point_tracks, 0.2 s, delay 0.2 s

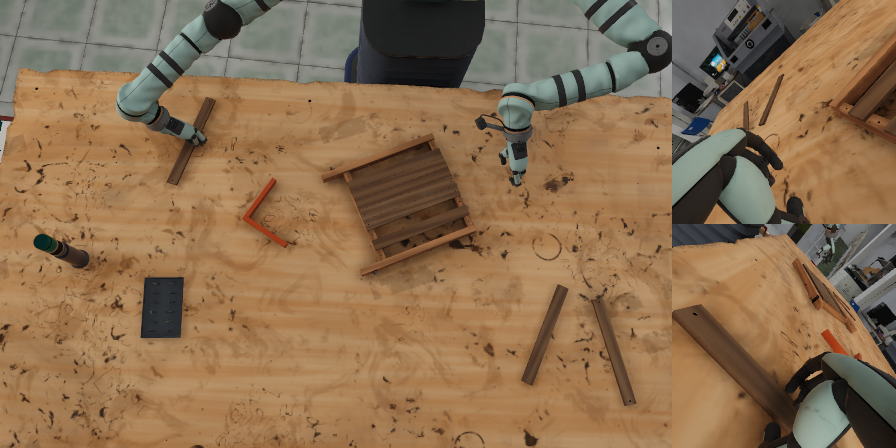R -384 -221 1568, 0 25 97, 93 35 -9, 23, tips 14 15 90, 14 64 91, 6 36 63. L 421 -128 1461, -2 28 96, -33 -91 26, 21, tips 14 -16 91, 13 -63 92, 5 -36 62. Base. Camera 1466, 1 -25 -97
0: (178.3, 120.2, 1.451)
1: (182.5, 136.5, 1.570)
2: (197.2, 142.0, 1.566)
3: (0.014, 0.015, 0.090)
4: (0.014, 0.064, 0.091)
5: (0.006, 0.036, 0.063)
10: (521.4, 151.7, 1.345)
11: (502.6, 163.8, 1.466)
12: (509.3, 178.5, 1.455)
13: (0.014, -0.016, 0.091)
14: (0.013, -0.063, 0.092)
15: (0.005, -0.036, 0.062)
base: (0.000, 0.000, 0.000)

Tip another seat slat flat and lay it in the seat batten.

0: (180.9, 121.8, 1.457)
1: (184.5, 138.0, 1.575)
2: (199.3, 143.4, 1.572)
3: (0.013, 0.014, 0.090)
5: (0.005, 0.036, 0.062)
10: (521.5, 151.6, 1.345)
11: (502.7, 163.8, 1.466)
12: (509.3, 178.5, 1.455)
13: (0.013, -0.016, 0.091)
